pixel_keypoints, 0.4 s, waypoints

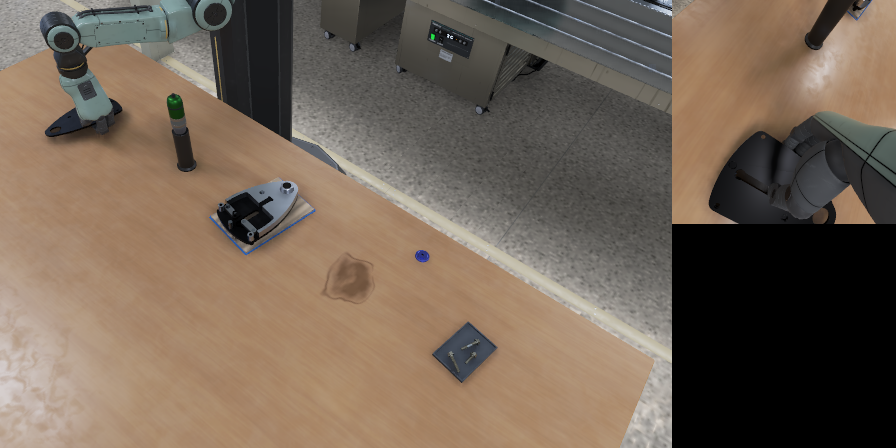R -636 -288 1425, -46 18 87, 53 84 11, 32, tips 20 33 148, 30 86 149, 8 82 149, -13 49 71. Base. Camera 998, 7 -63 -77

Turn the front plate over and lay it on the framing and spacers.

R268321498254324493264347497t499506500i500499500m500501501r500499510 B500500500
